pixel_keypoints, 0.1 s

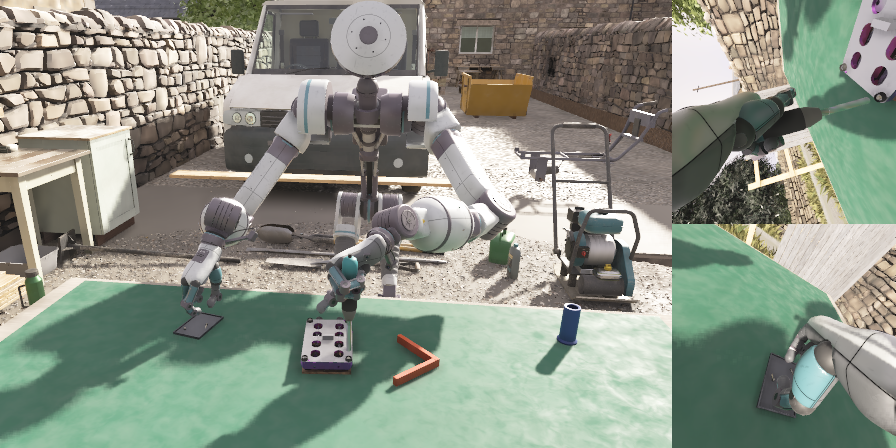R -342 223 1315, -2 95 30, -48 25 -84, 15, tips 24 33 133, 26 83 135, 9 54 93. L 35 165 1025, 7 67 -74, 100 0 10, 0, tips 84 -118 97, 30 -39 89, 7 -40 73. Base. Camera 689, 0 -95 -33

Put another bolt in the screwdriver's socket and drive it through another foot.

R365563500373622503362633498t499500500i500500500m500500500 L511555500521620500512620500t498500500i501500493m500495498 B500500500
